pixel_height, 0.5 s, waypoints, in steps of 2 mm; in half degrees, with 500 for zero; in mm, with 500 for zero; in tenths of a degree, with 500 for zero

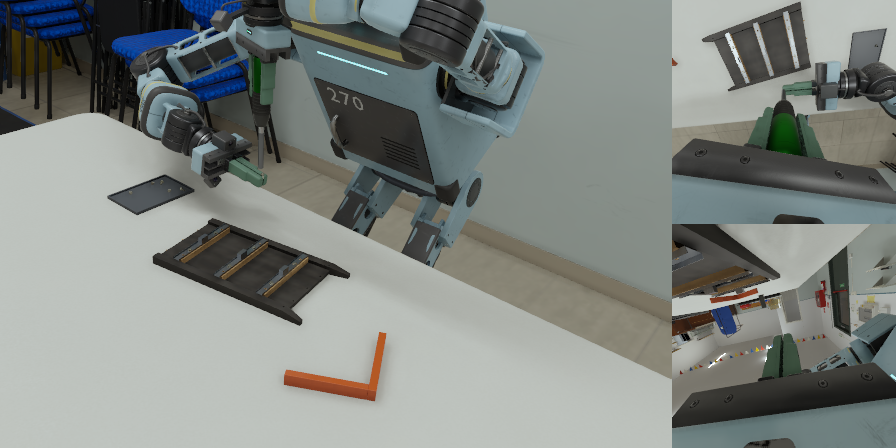R -97 582 1156, 78 14 -61, 61 0 79, 2. L -95 413 1145, 0 100 0, -53 0 85, 31. Base. Camera 1461, 4 50 87, 100 -8 0

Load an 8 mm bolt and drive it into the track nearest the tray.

R258178440500500500498 L262096520500500500469 B500500500
